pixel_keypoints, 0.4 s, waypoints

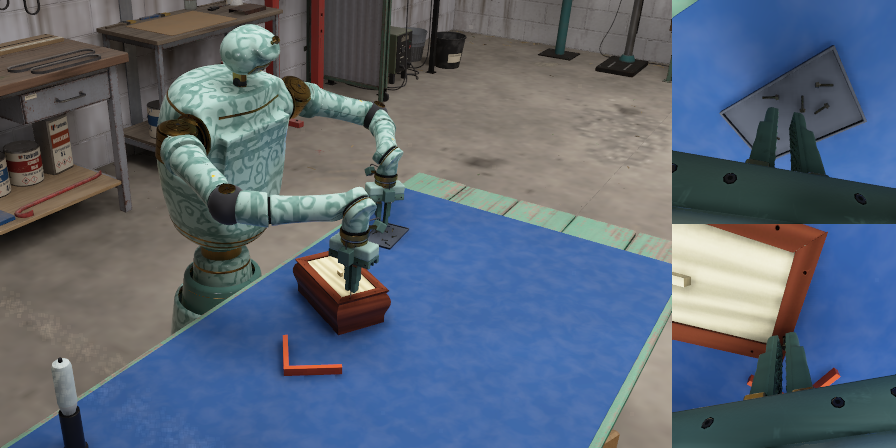R 38 148 1822, -4 89 45, 83 27 -48, 6. L 139 -10 2318, -6 91 40, 95 -7 31, 14. Base. Camera 1087, 2 -89 -45

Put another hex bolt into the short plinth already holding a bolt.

R517525501511590500518593502 L549444509551496511542498511 B500500500
